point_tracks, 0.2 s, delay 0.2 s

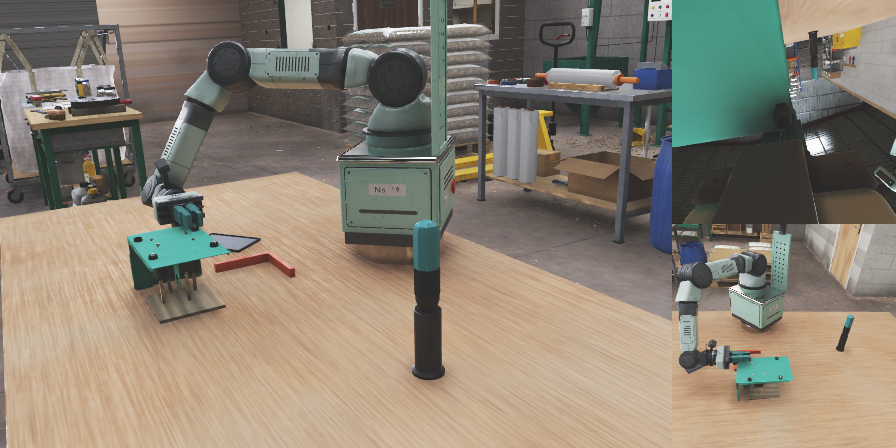R -281 -9 1254, 50 26 -83, 87 -18 47, 11. Camera 479, -5 -96 -29
0: (174.7, 204.3, 1.353)
1: (184.6, 219.7, 1.246)
2: (199.8, 217.0, 1.261)

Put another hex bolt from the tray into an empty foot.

0: (174.6, 202.5, 1.352)
1: (181.6, 218.2, 1.243)
2: (202.4, 214.6, 1.262)
